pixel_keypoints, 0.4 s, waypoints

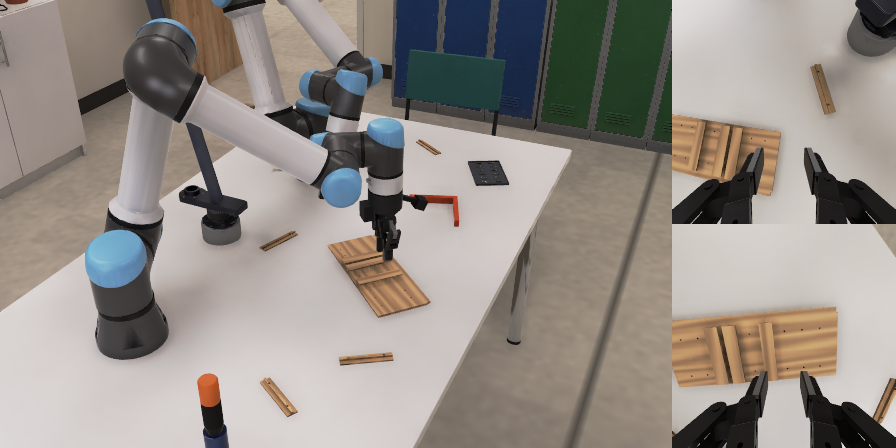R 109 51 1643, 2 86 52, 29 49 -82, 36. L -17 -77 1812, -20 95 24, -49 -31 81, 44. Camera 1013, -2 -85 -52

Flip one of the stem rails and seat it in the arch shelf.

R544480529538537527548556528 L476406523454469516469480521
